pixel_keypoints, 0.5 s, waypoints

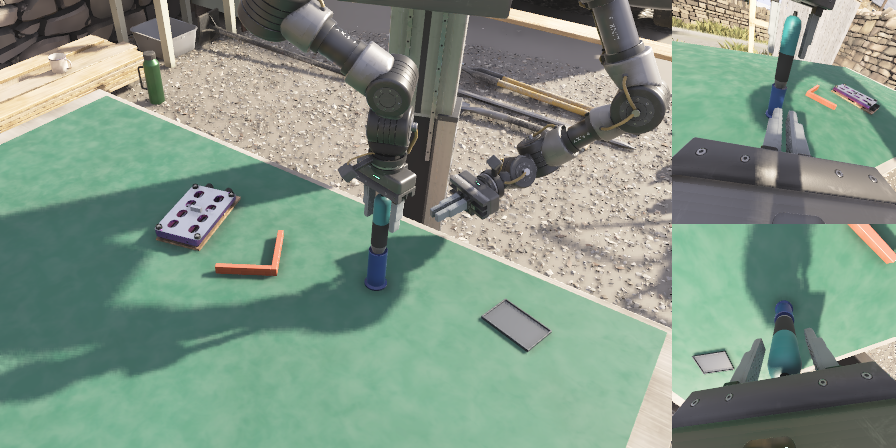R 89 -13 1208, -2 78 63, -68 -47 56, 56. L 217 -23 1315, -85 44 -29, -50 -55 67, 7. Base. Camera 926, 2 -78 -63

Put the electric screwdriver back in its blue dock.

R552360459562456461532430462 L645447500595476502605489498 B500500500
